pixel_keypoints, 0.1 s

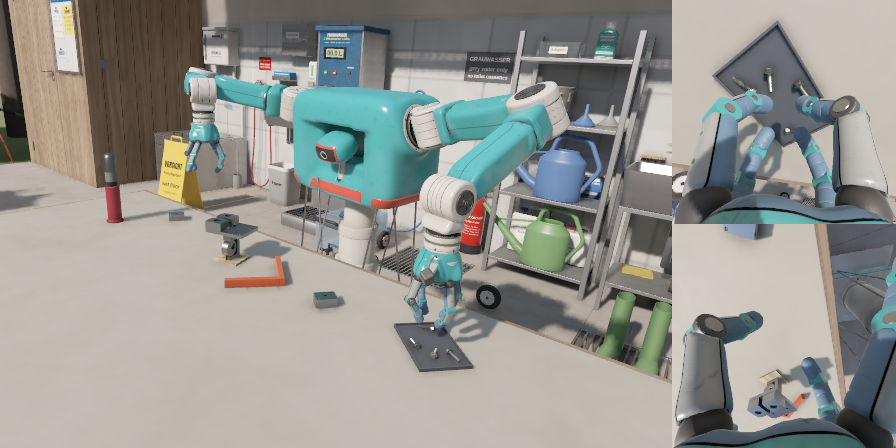R -375 -162 1362, -5 95 31, 98 11 -18, 54, tips 0 -33 123, 96 0 109, 0 34 123, -96 0 108. L 169 160 833, -6 95 31, -93 6 -36, 32, tips 0 23 123, 23 0 123, 0 -22 123, -23 0 123. Base. Camera 470, 6 -95 -31

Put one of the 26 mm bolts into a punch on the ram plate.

R368352500359413499381416501i500500500m500500500r501500501 L611557494590654494613649493t500500500i501500500m500500500r499500500 B500500500
